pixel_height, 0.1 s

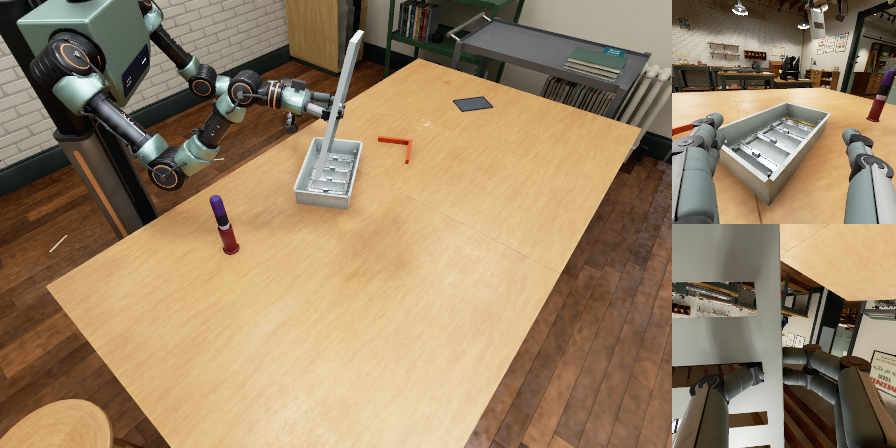R 17 473 815, 97 20 -11, 6 24 97, 0, tips 0 -8 128, 12 4 129, -12 3 129. L -102 747 1221, 41 5 -91, -91 1 -41, 126, tips 0 75 146, 12 -74 147, -12 -74 147. Base. Camera 877, -1 72 69, 100 1 0

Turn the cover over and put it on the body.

R344111405500500500500t500510493i500491495m500490492 L308121130500500500500i500500500m500501500 B496501444
